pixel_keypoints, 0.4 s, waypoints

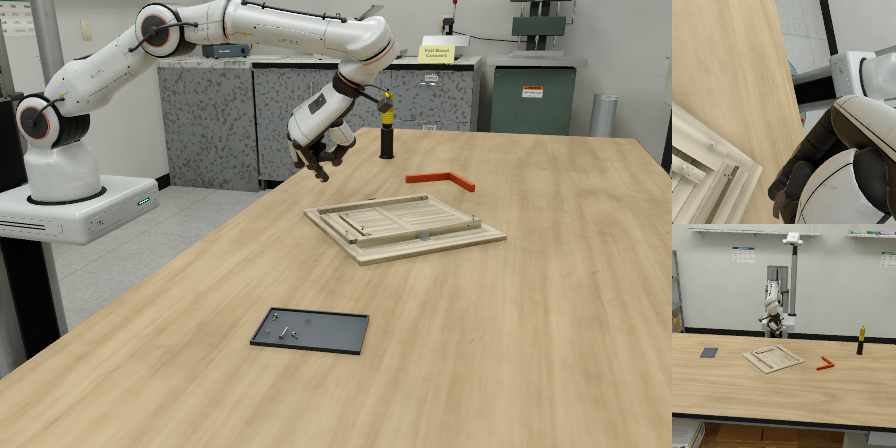R -25 -107 1202, 12 67 73, -96 27 -9, 0, tips 30 63 114, 24 68 177, 9 62 105, -14 57 94, -31 56 84. Base. Camera 1167, -1 -94 -34

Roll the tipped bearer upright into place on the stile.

R490353510496425501488429497t500500500i500500500m500501501r500500499l500500500 B500500500
